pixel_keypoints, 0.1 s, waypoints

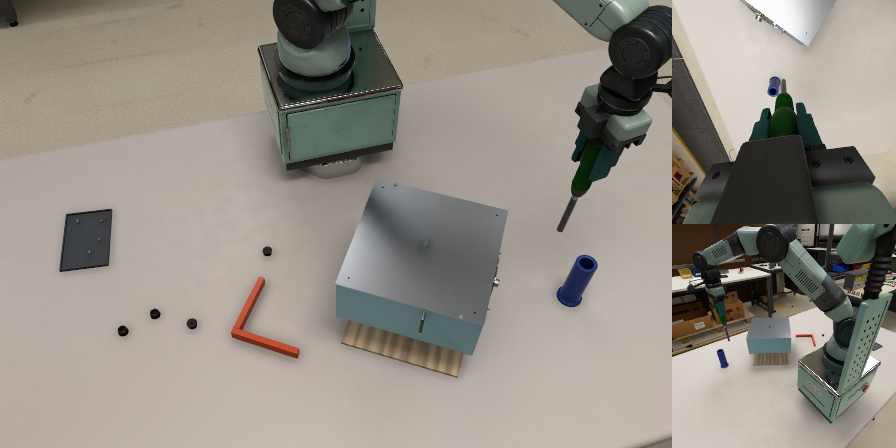R 396 -95 1008, -2 62 78, -39 -72 57, 34. Camera 1085, 0 -62 -78

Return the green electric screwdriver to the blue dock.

R809361522785451529776438510
